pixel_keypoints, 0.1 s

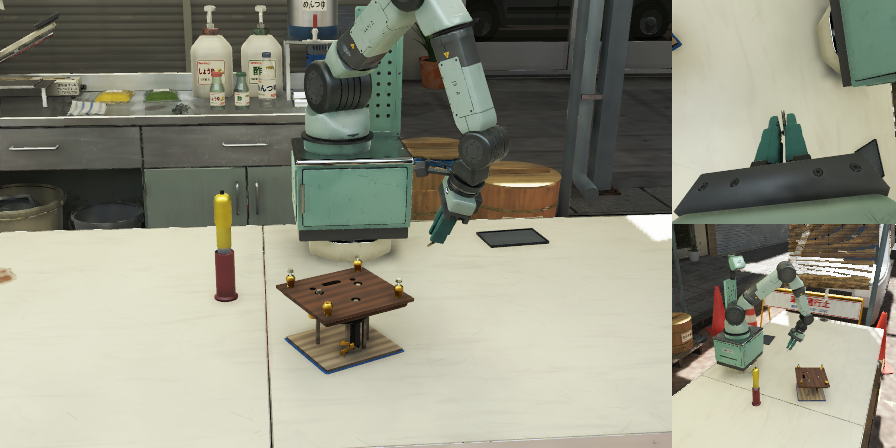R 205 19 1697, -31 73 61, -3 -65 76, 11. Camera 707, 1 -94 -33

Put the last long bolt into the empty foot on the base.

R610446474590520477589511473
